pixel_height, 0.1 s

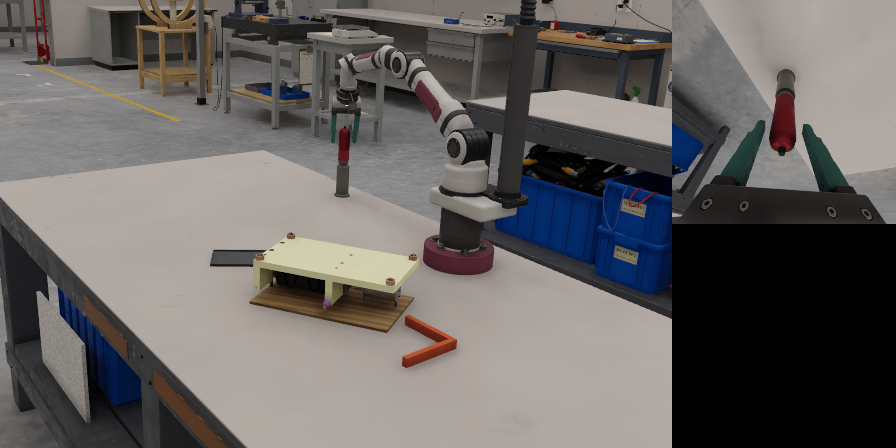R 42 522 2344, -3 94 34, -100 0 -9, 54. Camera 699, 1 32 95, 100 -4 0

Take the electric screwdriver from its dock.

R343147149500500500500
